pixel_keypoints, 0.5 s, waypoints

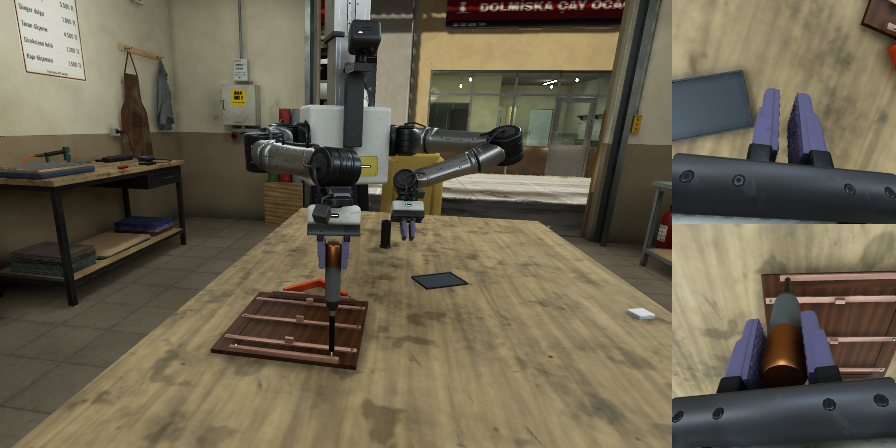R -5 69 721, -2 100 9, -100 -2 1, 30. L 217 34 1162, -2 93 -36, -100 -2 -1, 12. Base. Camera 1235, 2 -97 -25

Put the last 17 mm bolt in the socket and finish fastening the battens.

R498465504501560503491560503 L569461500 B500500500
